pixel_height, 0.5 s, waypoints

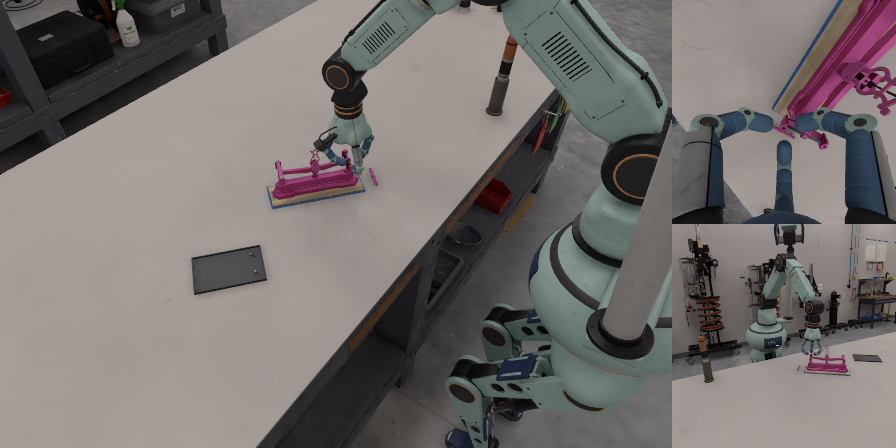R 33 757 903, 7 100 1, -27 1 96, 28, tips 0 -22 133, 19 10 133, -20 12 132. Base. Camera 836, 0 73 69, 100 1 0

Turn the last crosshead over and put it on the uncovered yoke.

R352155102500500501501t500499500i501501500m500500500 B500500500
